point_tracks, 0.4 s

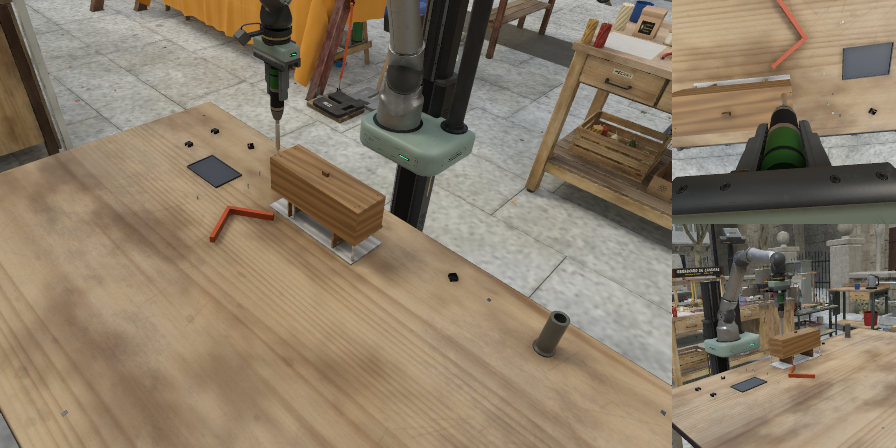R -138 -311 1152, -6 76 65, -71 -49 51, 33. Base. Camera 1620, 6 -76 -65
0: (275.3, 39.6, 1.074)
1: (283.7, 94.8, 1.138)
2: (269.1, 86.9, 1.165)
base: (0.000, 0.000, 0.000)

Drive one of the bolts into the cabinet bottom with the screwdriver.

0: (272.0, 38.7, 1.085)
1: (276.0, 91.0, 1.157)
2: (270.5, 88.0, 1.168)
